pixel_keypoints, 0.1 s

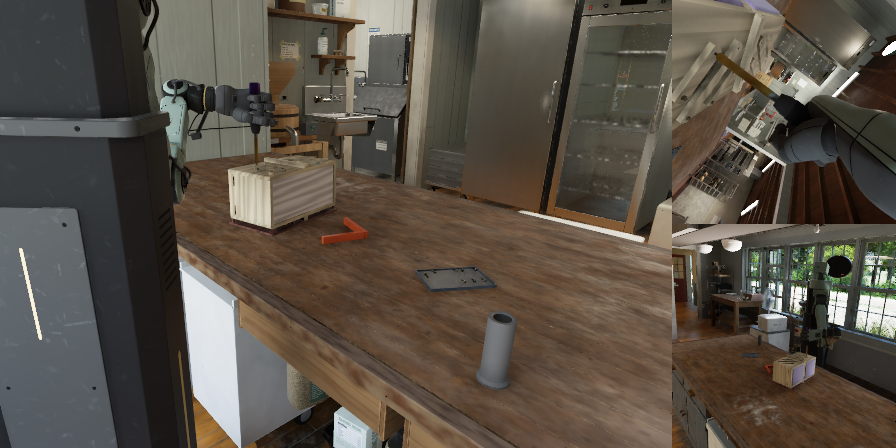R -163 -290 1177, 84 25 -49, 54 -23 81, 0, tips 44 76 123, 27 49 78, 7 48 78, -13 45 71. Base. Camera 425, 2 -95 -32

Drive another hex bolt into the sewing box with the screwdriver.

R405329502435337502440336502t499502499i501507492m500507493r499508495
